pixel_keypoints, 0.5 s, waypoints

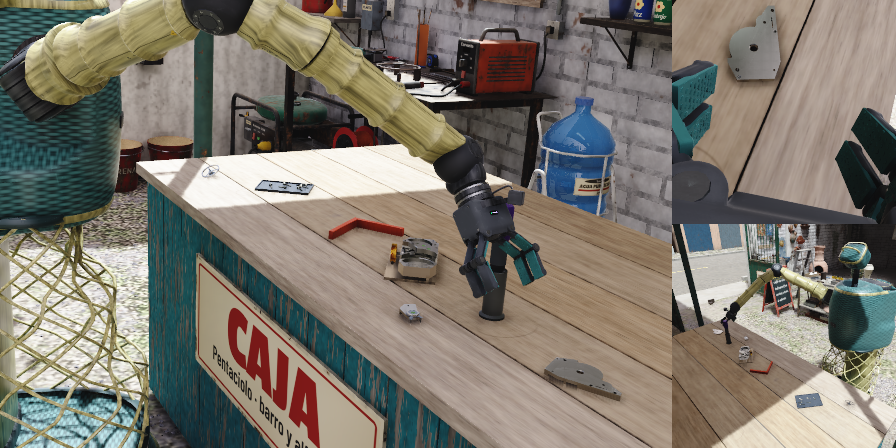R 287 99 1447, 34 91 -25, -80 14 -59, 104. Base. Camera 643, 6 -95 -30

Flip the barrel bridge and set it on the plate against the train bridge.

R676544480739612488709646471 B500500500
